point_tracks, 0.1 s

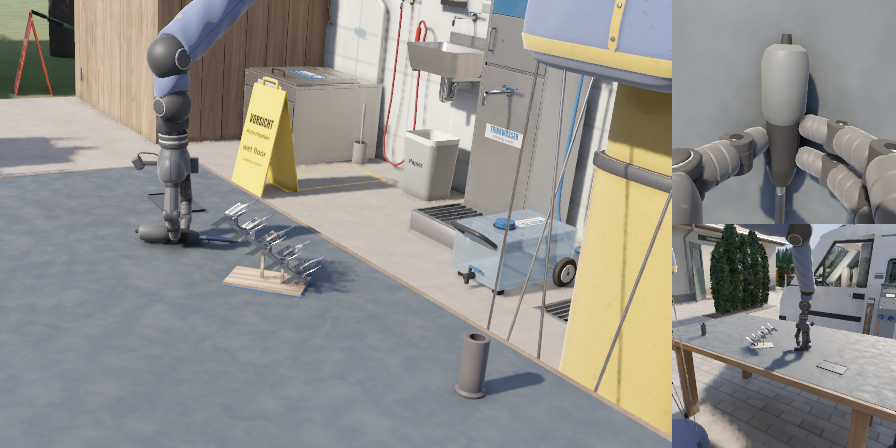R -339 8 1816, -3 95 32, -3 -32 95, 23, tips 0 -24 177, 15 21 177, -15 21 177. Base. Camera 657, 8 -94 -32
0: (173.7, 171.9, 1.777)
1: (173.9, 229.9, 1.796)
2: (176.8, 223.3, 1.836)
3: (0.000, -0.024, 0.177)
4: (0.015, 0.021, 0.177)
5: (-0.015, 0.021, 0.177)
base: (0.000, 0.000, 0.000)

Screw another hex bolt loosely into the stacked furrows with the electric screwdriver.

0: (174.1, 173.2, 1.778)
1: (174.8, 230.0, 1.804)
2: (176.7, 225.6, 1.830)
3: (0.000, -0.004, 0.169)
4: (0.015, 0.005, 0.171)
5: (-0.015, 0.008, 0.173)
